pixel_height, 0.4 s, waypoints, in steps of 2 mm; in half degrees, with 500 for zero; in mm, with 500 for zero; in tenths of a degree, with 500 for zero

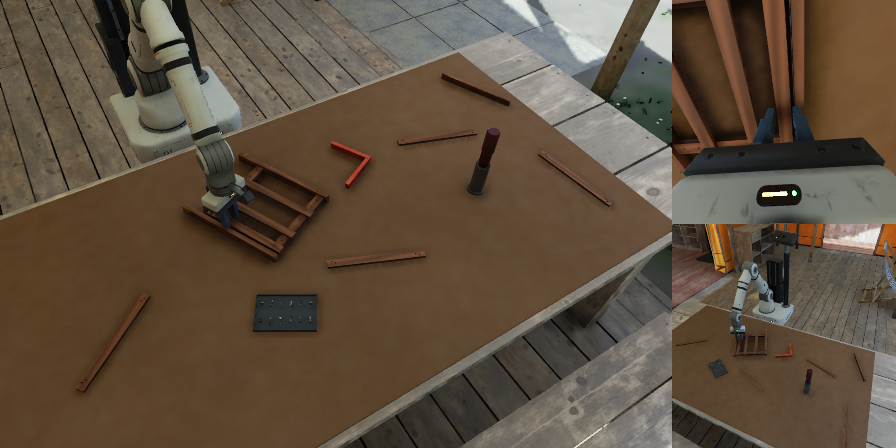R -270 1050 850, 0 100 0, -54 0 -84, 24. Base. Camera 1849, 0 78 62, 100 -1 0

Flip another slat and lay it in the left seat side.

R223190454
